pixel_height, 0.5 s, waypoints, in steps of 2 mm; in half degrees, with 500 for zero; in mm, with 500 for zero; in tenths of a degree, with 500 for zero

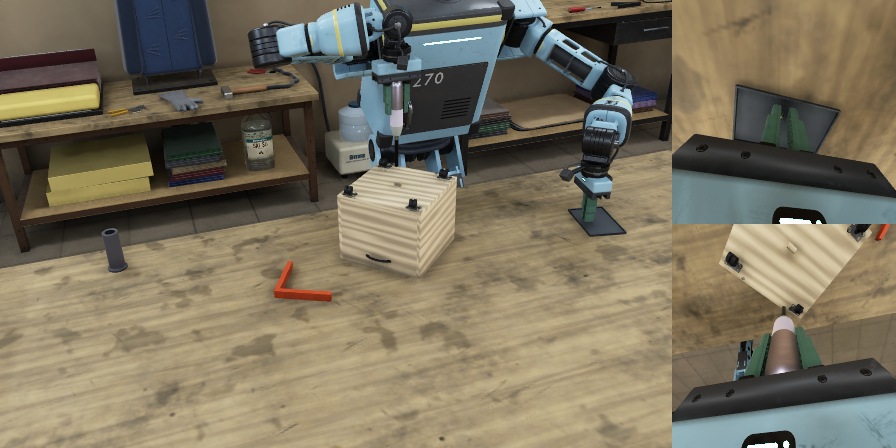R 125 533 1587, 0 100 -1, -95 -1 -31, 32. L 623 837 1553, 0 100 0, -10 0 99, 10. Base. Camera 1622, -2 47 88, 100 5 0

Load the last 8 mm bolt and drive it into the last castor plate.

R396108544501500499468 L586217389500500500500 B500500500
